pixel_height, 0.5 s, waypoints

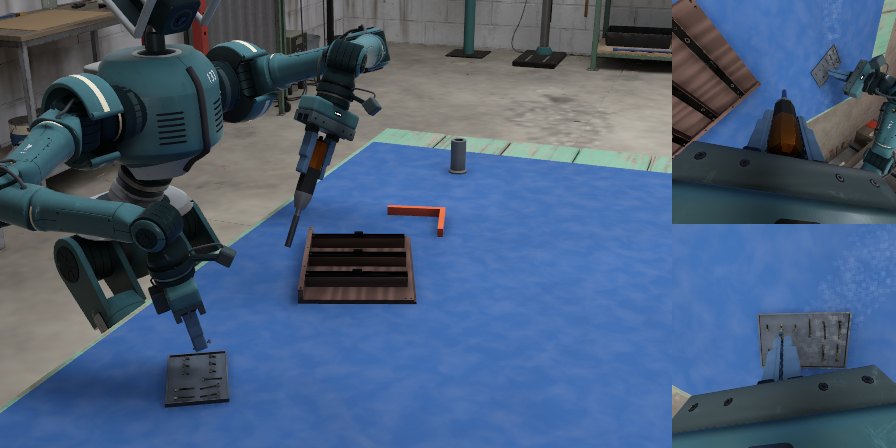R -227 693 1263, 21 97 10, 33 3 -94, 2. L -52 501 1536, -31 87 -39, -67 -49 -55, 31. Base. Camera 747, -1 37 93, 100 1 0

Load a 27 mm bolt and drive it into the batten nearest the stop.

R238295083517472437498 L296178239482515503469 B500500500
